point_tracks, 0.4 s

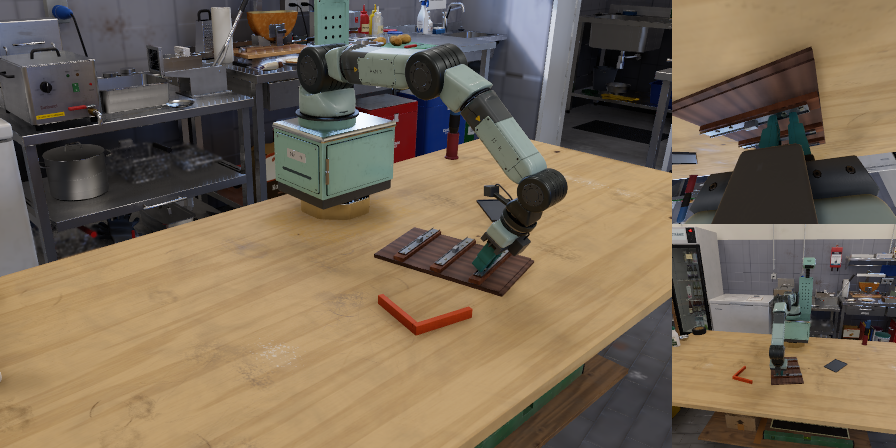R 316 82 1350, -35 65 67, -72 27 -64, 16. Camera 647, 0 -92 -40
0: (512.3, 224.5, 1.269)
1: (487.2, 258.4, 1.362)
2: (477.5, 263.6, 1.339)

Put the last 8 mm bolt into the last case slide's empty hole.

0: (512.3, 225.1, 1.269)
1: (487.2, 259.1, 1.361)
2: (477.6, 264.3, 1.338)
